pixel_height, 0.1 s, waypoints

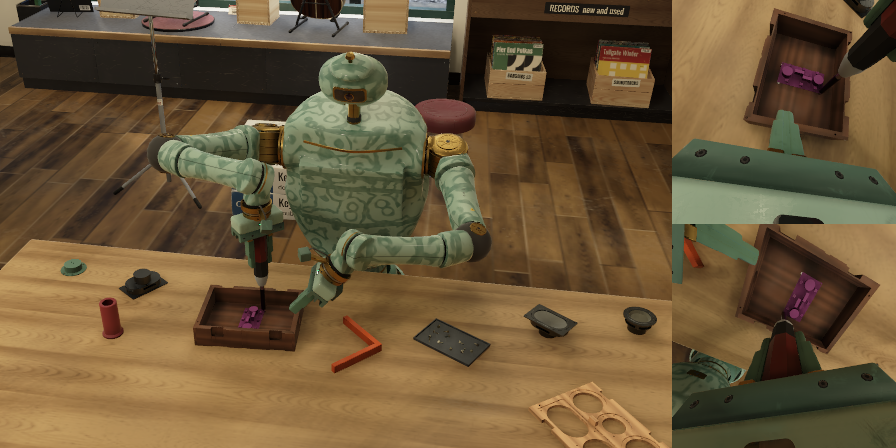R -168 933 1449, 1 100 0, -84 1 -54, 31. L -82 1006 1365, -64 76 5, 8 0 100, 0. Base. Camera 1089, 0 50 87, 100 -1 0

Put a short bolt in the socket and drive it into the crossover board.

R259258155500498501490 L295306083500501501502 B500500500
